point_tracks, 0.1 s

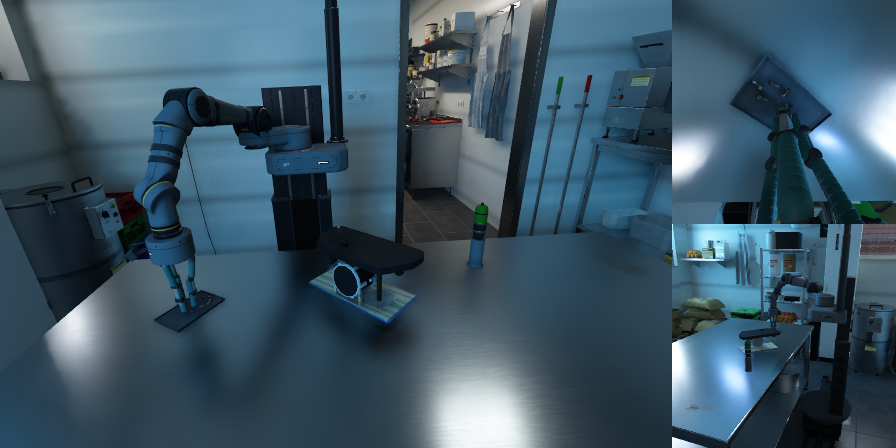R -391 208 844, 5 93 38, 82 18 -55, 17. Base. Camera 512, -5 -93 -37
0: (175.0, 261.9, 0.799)
1: (182.0, 299.9, 0.855)
2: (189.8, 304.4, 0.834)
base: (0.000, 0.000, 0.000)

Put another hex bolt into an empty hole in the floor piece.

0: (175.8, 263.1, 0.802)
1: (182.5, 301.0, 0.857)
2: (190.4, 305.4, 0.837)
